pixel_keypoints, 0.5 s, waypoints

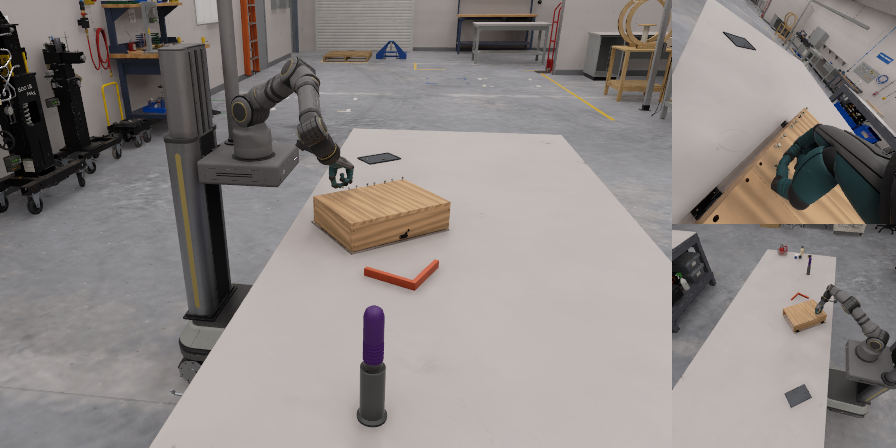R 14 -100 1501, -4 88 47, 84 -22 50, 0, tips 14 36 90, 16 43 90, 5 38 54. Base. Camera 607, -1 -92 -40

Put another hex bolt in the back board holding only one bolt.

Rt501502499i500499499m500500500 B500500500
